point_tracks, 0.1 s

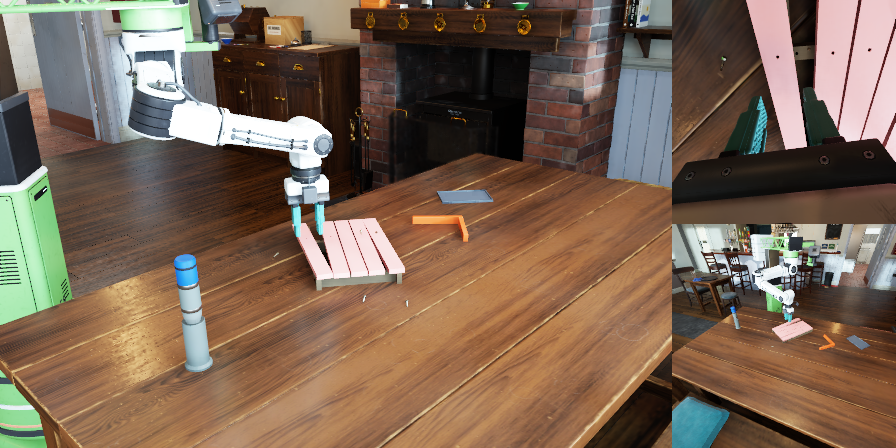R -64 12 1488, 3 93 37, 97 -11 20, 42. Base. Camera 625, -3 -93 -36
0: (305.2, 179.0, 1.444)
1: (294.4, 229.5, 1.481)
2: (320.5, 226.6, 1.494)
base: (0.000, 0.000, 0.000)

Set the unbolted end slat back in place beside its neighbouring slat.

0: (305.8, 182.9, 1.443)
1: (295.0, 233.4, 1.481)
2: (321.1, 230.4, 1.494)
